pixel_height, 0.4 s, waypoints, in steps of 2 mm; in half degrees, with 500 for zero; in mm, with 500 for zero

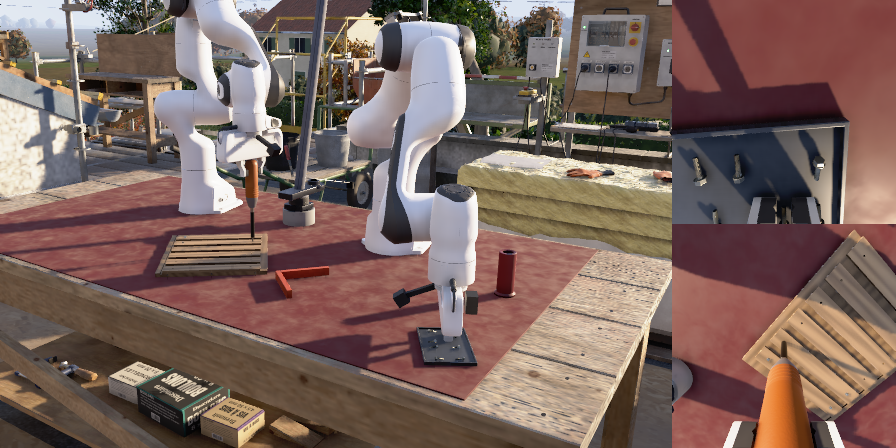R -223 367 1764, 1 100 -1, -68 0 -73, 34. L 223 566 1201, 0 100 -1, 11 1 99, 9. Camera 1341, 0 28 96, 100 -1 0

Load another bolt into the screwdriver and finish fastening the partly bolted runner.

R250170487500500500490 L447331388500500500501
